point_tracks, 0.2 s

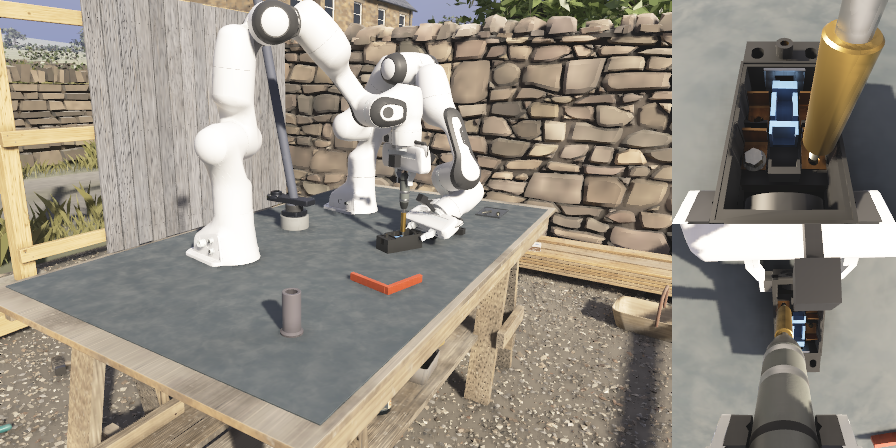R 211 -134 1558, 0 97 26, 48 23 -84, 31. L 251 31 1605, -78 53 -32, -50 -24 83, 61. Camera 490, 2 -96 -27
0: (405.4, 140.0, 1.526)
1: (399.0, 178.1, 1.579)
2: (408.8, 180.7, 1.536)
10: (441.4, 213.0, 1.644)
11: (406.4, 229.7, 1.639)
12: (422.5, 236.2, 1.572)

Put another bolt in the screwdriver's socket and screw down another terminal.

0: (405.4, 140.9, 1.527)
1: (401.9, 179.7, 1.567)
2: (405.8, 180.7, 1.550)
10: (441.4, 213.0, 1.644)
11: (407.3, 230.1, 1.635)
12: (421.4, 235.8, 1.576)
